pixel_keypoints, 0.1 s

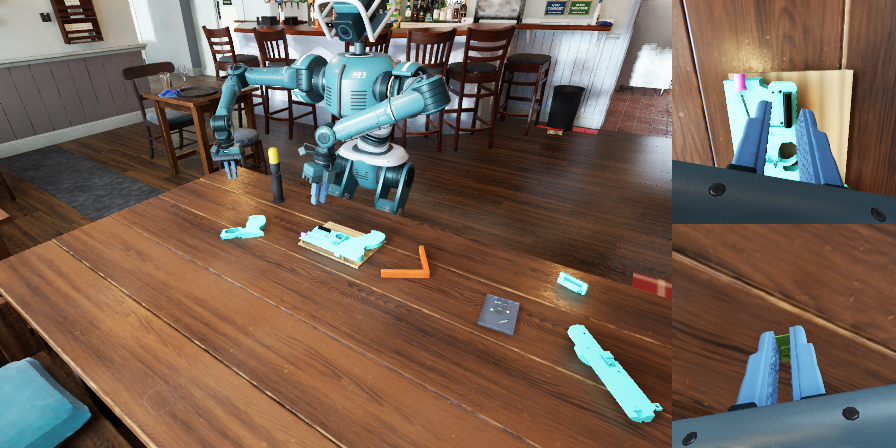R -413 -195 1564, 8 87 49, -100 8 2, 11. L -54 -77 1224, -15 85 51, 78 -21 58, 21. Base. Camera 1443, -3 -86 -51

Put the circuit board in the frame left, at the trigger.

R391380483402423481398424483 L487402501485453500473454502 B500500500
